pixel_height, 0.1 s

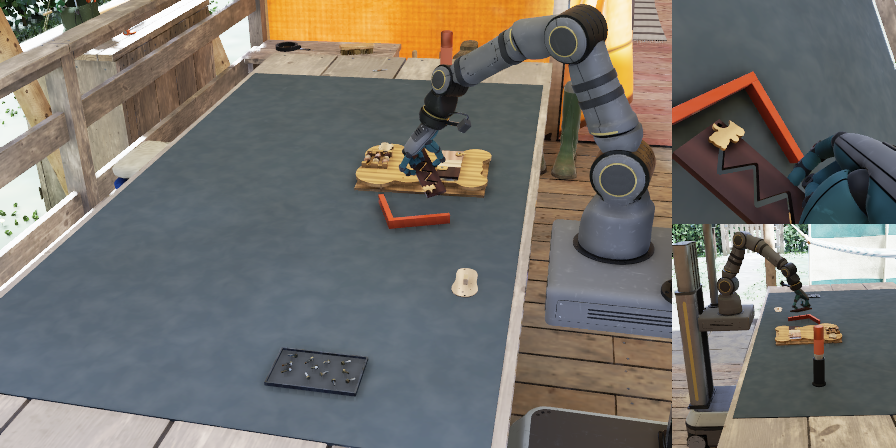R 166 752 1699, 26 93 25, -94 30 -15, 24, tips 13 14 90, 13 64 91, 5 38 53. Base. Camera 831, -2 46 89, 100 4 0

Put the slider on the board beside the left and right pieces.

R423162074495511509485t501504499i501496499m500500500 B500500500
